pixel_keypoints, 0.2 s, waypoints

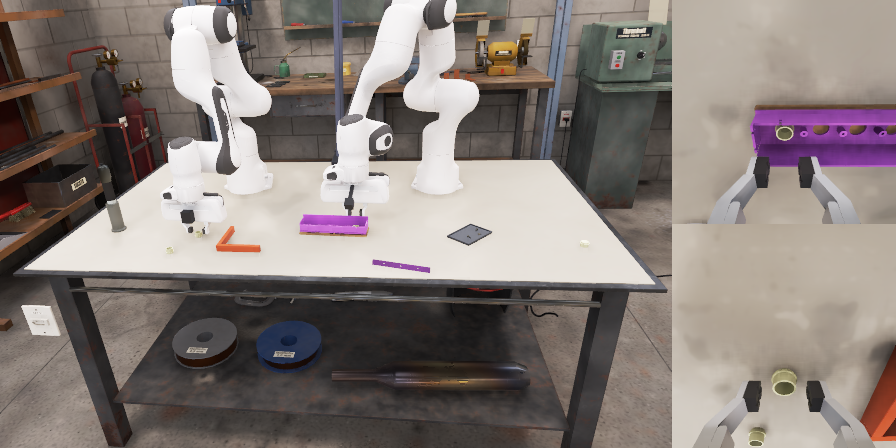R -432 17 1525, 5 90 43, 98 5 -21, 40. L 59 -37 1469, 6 90 43, -98 -3 20, 26. Camera 674, -5 -90 -43

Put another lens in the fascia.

R355454500358506497365507503 L517424500
